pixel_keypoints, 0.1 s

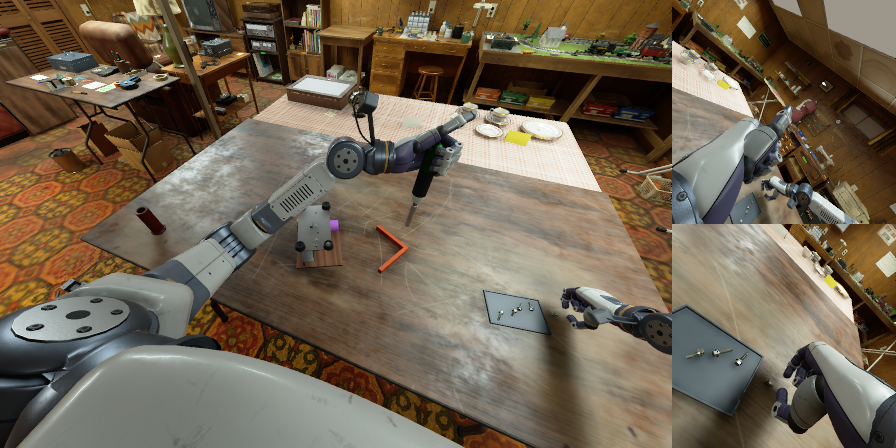R 613 239 621, 0 65 76, 22 -74 63, 7, tips 18 31 106, 18 63 108, 6 43 74, -10 40 66, -21 40 59. L 235 -107 405, 80 48 -37, -60 63 -49, 0, tips 65 -95 79, 22 -35 63, 5 -32 65, -11 -31 64, -28 -42 73. Base. Head 22 49. Camera 650, 0 -65 -76

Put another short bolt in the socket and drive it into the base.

R765604503727637507724627499t499500501i500500500m500500500r500500500l500500500 L571371497631412498635403498t499499500i500497496m500496493r499497495l500500498 E499500
